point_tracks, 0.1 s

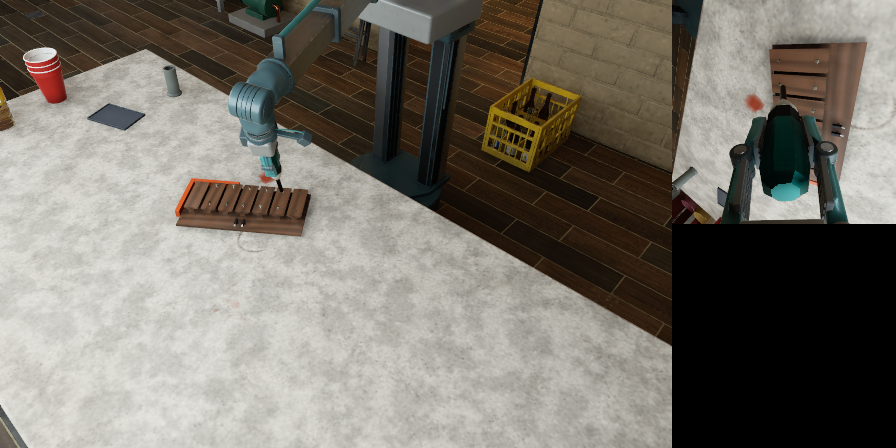R -146 -139 1282, 7 41 91, -11 91 -40, 33. Base. Camera 936, 0 -73 -68
0: (261.4, 133.2, 1.173)
1: (273.0, 152.1, 1.293)
2: (269.4, 172.3, 1.271)
base: (0.000, 0.000, 0.000)

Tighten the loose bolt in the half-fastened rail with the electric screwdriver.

0: (262.9, 116.5, 1.170)
1: (272.2, 149.1, 1.279)
2: (269.3, 160.7, 1.259)
